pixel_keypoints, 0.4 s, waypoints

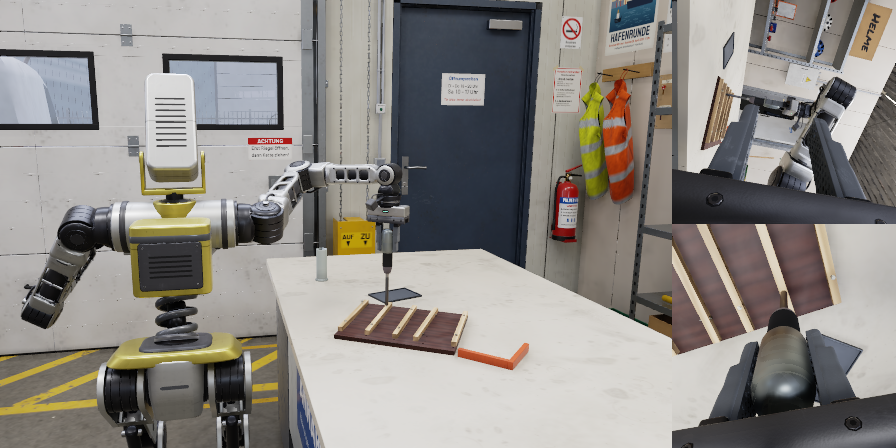R 150 66 1555, 0 98 18, -90 -8 43, 35. L -539 34 1690, 98 -3 19, 0 -98 -17, 40. Base. Camera 1301, 0 -98 -17

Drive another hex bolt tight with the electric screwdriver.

R551473501557536502544534499 L289517500328501500329529500
